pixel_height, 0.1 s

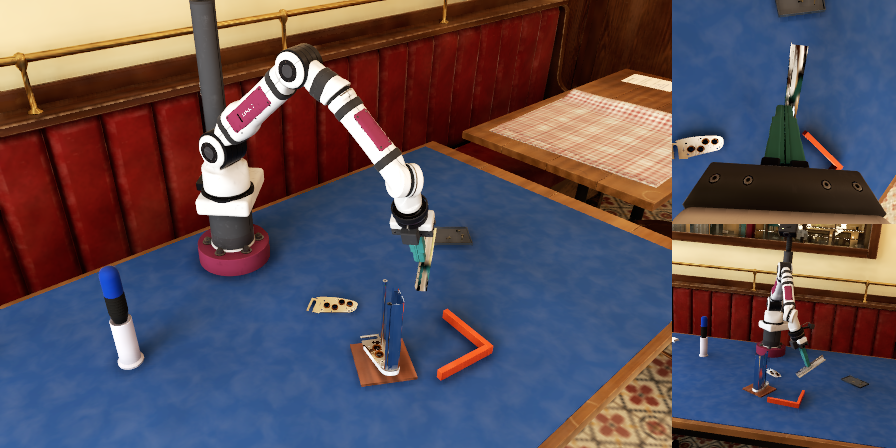R 174 694 1002, 22 91 35, 94 -11 -31, 0. Camera 804, 0 52 85, 100 0 0

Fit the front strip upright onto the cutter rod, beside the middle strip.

R411255117512513491500
